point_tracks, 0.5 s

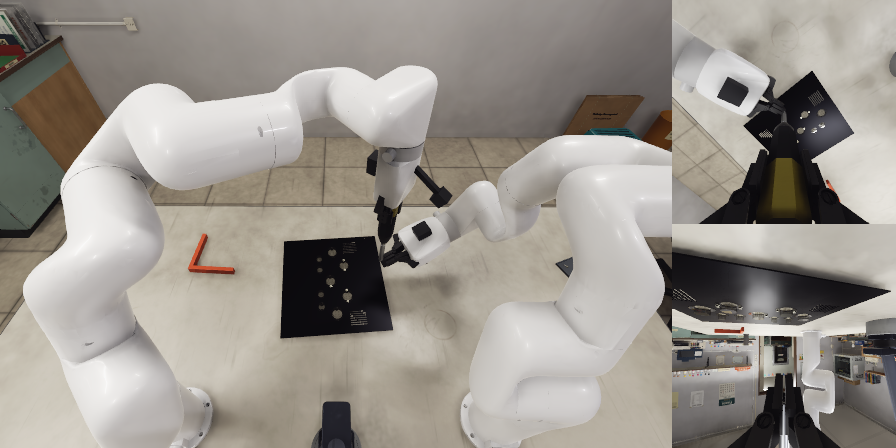R 137 88 829, -87 48 7, 34 70 -62, 2. L 113 -32 678, 0 66 75, -56 62 -54, 33. Camera 806, 0 -66 -75
0: (430.4, 234.7, 0.821)
1: (386.8, 254.0, 0.836)
2: (390.6, 260.6, 0.823)
10: (397.1, 161.6, 0.588)
11: (383.0, 215.3, 0.664)
12: (394.9, 200.3, 0.693)

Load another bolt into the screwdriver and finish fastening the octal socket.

0: (430.1, 234.9, 0.822)
1: (385.3, 252.1, 0.842)
2: (391.5, 262.9, 0.819)
10: (397.2, 161.2, 0.587)
11: (386.9, 210.2, 0.672)
12: (391.4, 204.4, 0.683)
